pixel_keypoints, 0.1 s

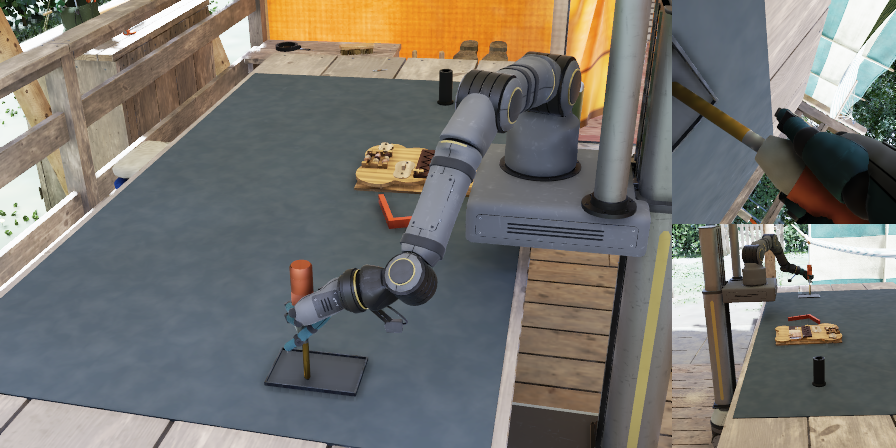R -73 129 1314, -53 0 85, -79 36 -49, 0, tips 58 79 65, 17 26 67, 4 21 56. Base. Camera 831, -4 -89 -46

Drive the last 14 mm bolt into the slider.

R493631503454620499444628499t497501502i501499493m500504495 B500500500
